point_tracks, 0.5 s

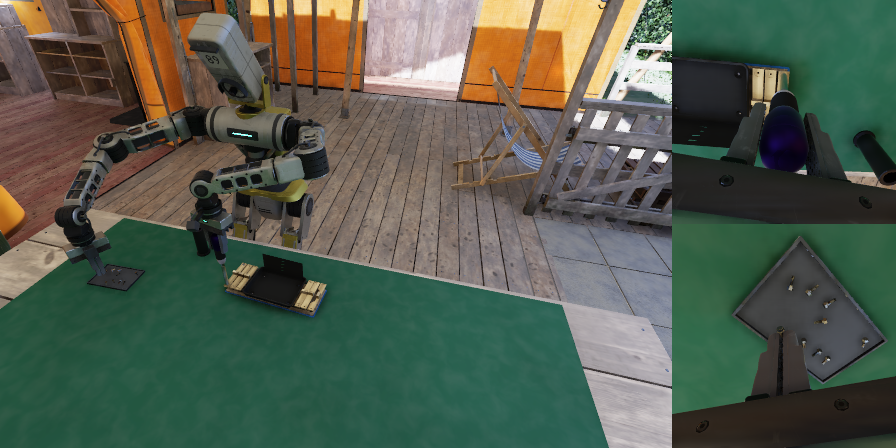R -772 153 1139, 4 84 55, 70 -41 58, 2. L -349 67 1032, -1 82 58, -89 -27 36, 35. Base. Camera 852, 2 -81 -59
0: (83.2, 240.1, 1.073)
1: (95.7, 271.4, 1.133)
2: (102.9, 268.1, 1.145)
10: (209.5, 211.8, 0.963)
11: (210.3, 242.9, 1.042)
12: (224.5, 248.3, 1.023)
base: (0.000, 0.000, 0.000)

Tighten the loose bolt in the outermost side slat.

0: (88.3, 235.5, 1.074)
1: (105.0, 269.0, 1.119)
2: (109.2, 265.3, 1.137)
10: (210.8, 215.0, 0.967)
11: (215.7, 247.3, 1.041)
12: (220.9, 249.3, 1.034)
